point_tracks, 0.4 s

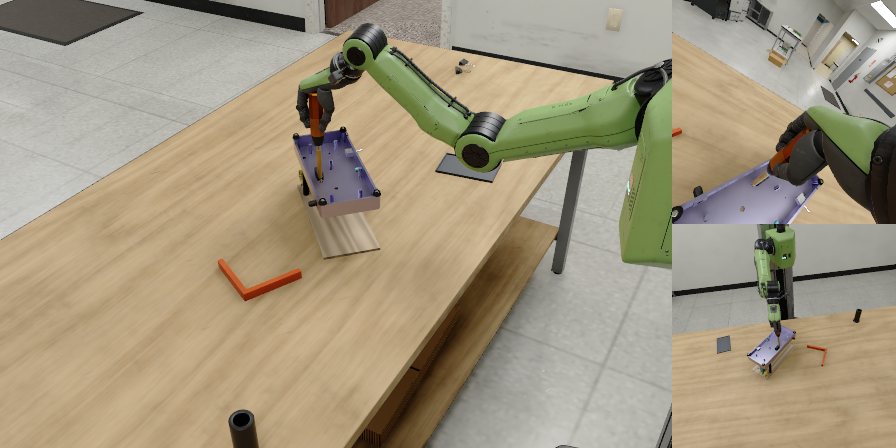R -42 -210 1458, -3 80 60, -76 -41 50, 19, tips 15 30 124, 24 62 125, 6 67 125, -10 43 56. Base. Camera 937, -4 -81 -58
0: (316.0, 68.7, 1.387)
1: (322.1, 125.4, 1.449)
2: (308.1, 119.1, 1.468)
3: (0.015, 0.030, 0.124)
4: (0.024, 0.062, 0.125)
5: (0.006, 0.067, 0.125)
6: (-0.010, 0.043, 0.056)
base: (0.000, 0.000, 0.000)

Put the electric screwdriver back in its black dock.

0: (316.1, 63.6, 1.379)
1: (319.6, 119.6, 1.445)
2: (310.9, 115.7, 1.457)
3: (0.017, 0.059, 0.112)
4: (0.022, 0.052, 0.121)
5: (0.005, 0.047, 0.116)
6: (-0.010, 0.042, 0.056)
